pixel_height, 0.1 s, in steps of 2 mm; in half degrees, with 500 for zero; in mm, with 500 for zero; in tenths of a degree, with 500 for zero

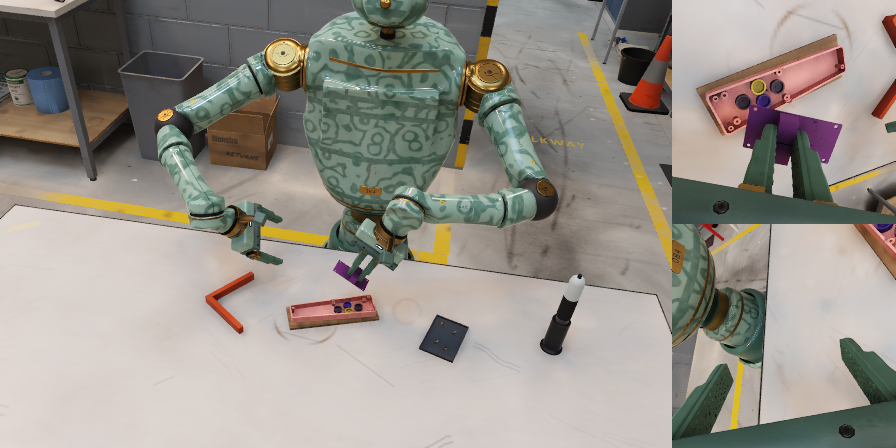R -101 868 1061, 66 65 38, 7 45 -89, 98. L 89 867 956, -43 90 4, -84 -42 34, 15. Base. Camera 1739, 3 61 79, 100 -5 0

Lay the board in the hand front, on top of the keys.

R274239434500499500500 L355276431506478482495 B500500500
